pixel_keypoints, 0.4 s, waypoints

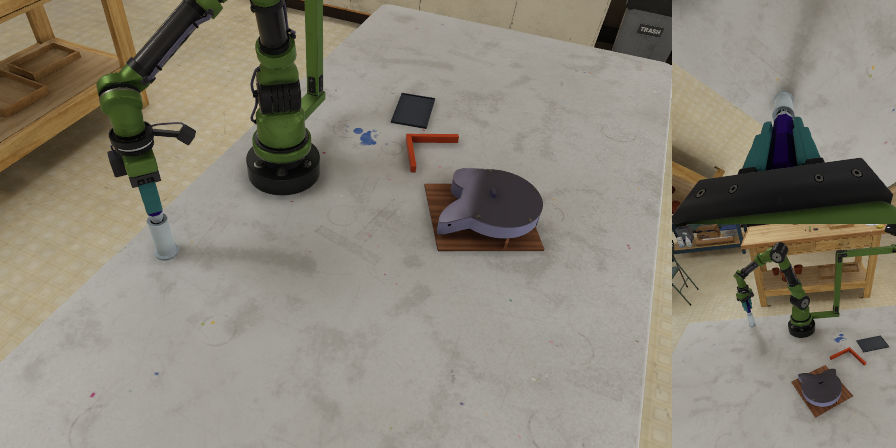R -340 -44 991, -2 71 70, 42 64 -64, 28. Camera 811, 1 -71 -70

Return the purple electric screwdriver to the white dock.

R301389506315462497317472515
